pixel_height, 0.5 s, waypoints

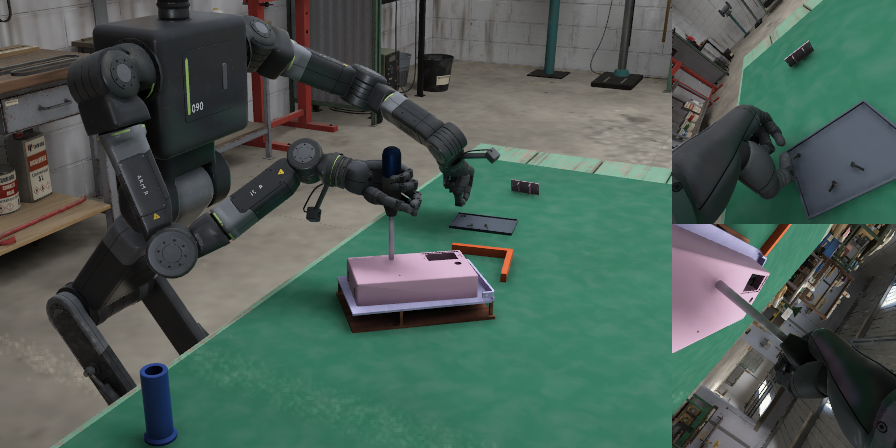R 124 509 1365, 50 12 -85, 84 15 52, 0, tips 16 48 122, 23 58 124, 6 52 124, -10 38 75, -23 36 73. L 301 684 1854, 4 100 8, -38 9 -92, 2, tips 18 -35 106, 18 -60 108, 7 -43 74, -10 -40 66, -21 -39 59. Base. Camera 719, 0 37 93, 100 1 0

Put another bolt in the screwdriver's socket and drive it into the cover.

R408202219498500501501t500509496i499496499m500495498r500504491l501504487 L462204035500500500501t500500500i500499500m500500499r500500500l500500500 B500499500
